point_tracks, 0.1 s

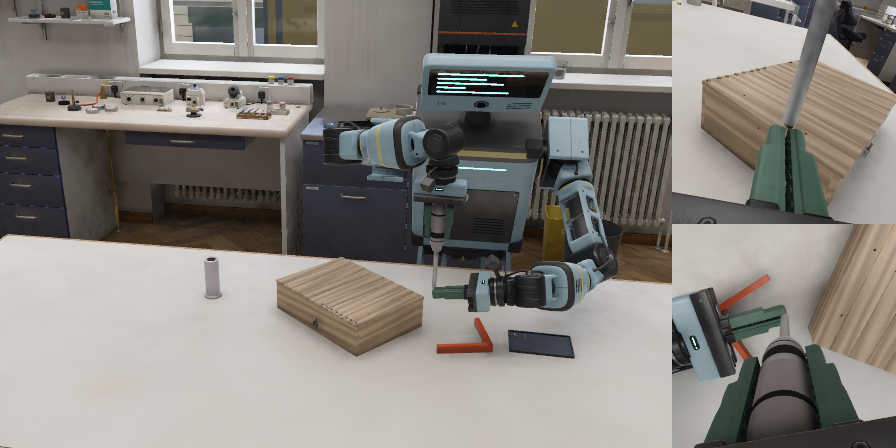R 229 17 1593, -1 94 34, -97 -10 23, 32. L 238 161 1647, -96 5 29, 25 -36 90, 2. Base. Camera 1643, 1 -93 -37
0: (440.1, 179.5, 1.552)
1: (448.2, 231.8, 1.587)
2: (425.1, 229.4, 1.599)
10: (489.2, 290.6, 1.612)
11: (437.4, 289.7, 1.657)
12: (436.2, 293.9, 1.637)
base: (0.000, 0.000, 0.000)

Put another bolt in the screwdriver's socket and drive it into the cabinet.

0: (440.4, 181.5, 1.555)
1: (441.4, 233.0, 1.593)
2: (432.6, 232.1, 1.598)
10: (489.2, 290.3, 1.612)
11: (437.4, 289.5, 1.656)
12: (436.3, 293.3, 1.638)
